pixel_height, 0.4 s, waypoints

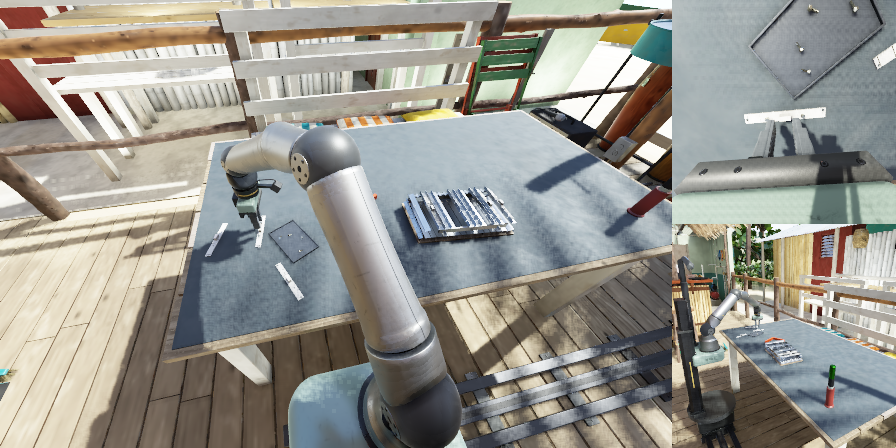R -249 584 538, 0 100 0, 7 0 -100, 23. Base. Camera 629, 0 74 67, 100 0 0

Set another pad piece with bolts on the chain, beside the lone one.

R258225024500499500500
